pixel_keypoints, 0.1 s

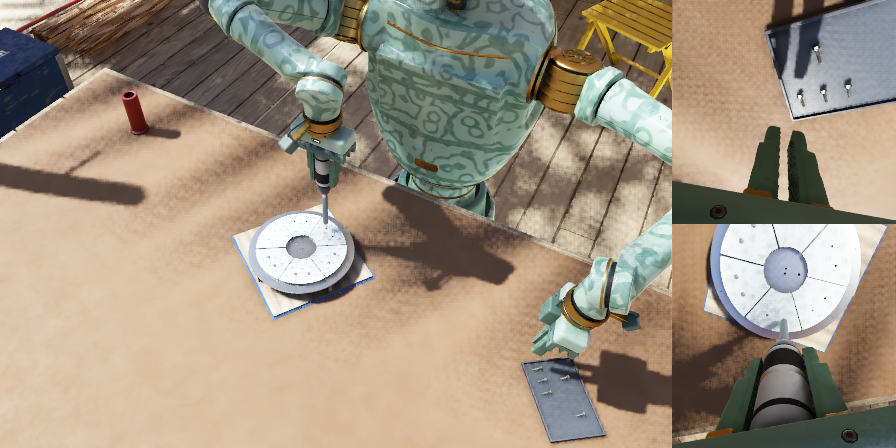R -22 -92 1134, 1 67 74, -87 -37 34, 33. L 359 212 1033, -24 58 78, -35 69 -63, 9. Base. Camera 976, 0 -66 -75

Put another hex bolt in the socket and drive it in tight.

R486353499497433501478422498 L743635496709699494709673497
